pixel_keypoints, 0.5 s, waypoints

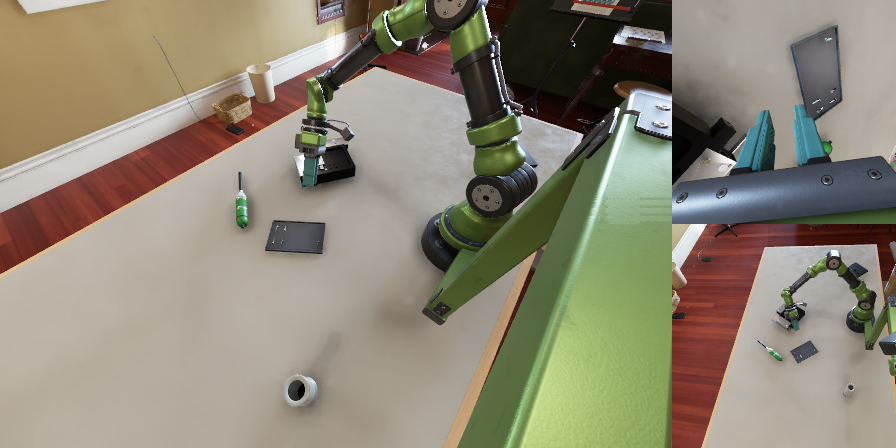R -71 -119 652, -14 92 35, -14 34 -93, 24. Camera 537, 0 -59 -81

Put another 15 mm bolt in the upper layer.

R468386502469457462456456469
